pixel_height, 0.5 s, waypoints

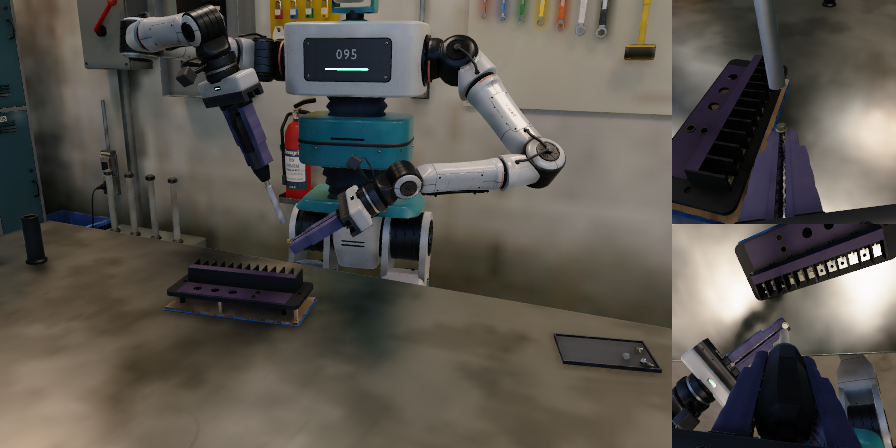R -151 209 1115, 33 94 12, -71 16 69, 33. L -82 395 1134, -84 54 2, -5 -12 99, 4. Base. Camera 495, 0 29 96, 100 0 0

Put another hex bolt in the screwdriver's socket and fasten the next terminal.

R259160281500501499467 L295244100500500500497 B500500500
